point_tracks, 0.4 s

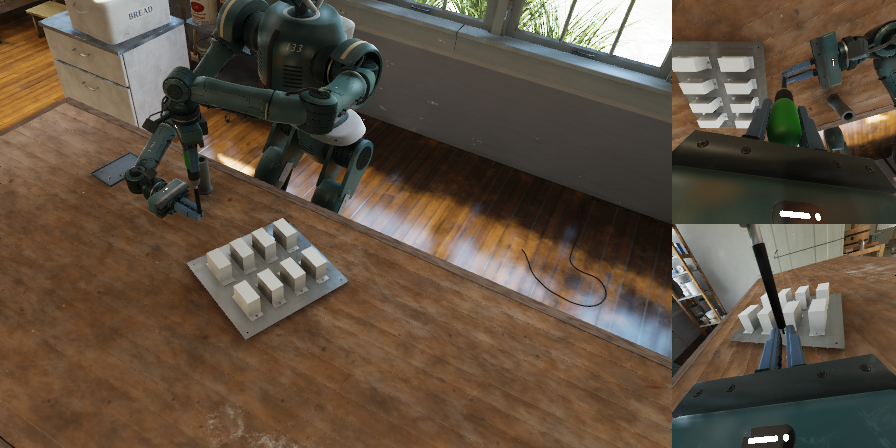R -368 -27 1465, 85 45 -27, -51 57 -65, 8. L -349 -151 1342, -5 73 68, -42 -64 65, 35. Base. Camera 1091, 5 -73 -68
0: (161.5, 193.2, 1.497)
1: (199.7, 210.1, 1.474)
2: (192.5, 216.0, 1.456)
10: (184.7, 118.4, 1.260)
11: (188.4, 154.5, 1.360)
12: (194.1, 167.2, 1.324)
base: (0.000, 0.000, 0.000)

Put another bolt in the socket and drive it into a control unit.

0: (152.3, 186.7, 1.505)
1: (190.1, 204.4, 1.484)
2: (182.8, 211.3, 1.468)
10: (198.6, 115.9, 1.250)
11: (203.2, 156.4, 1.339)
12: (205.5, 161.1, 1.326)
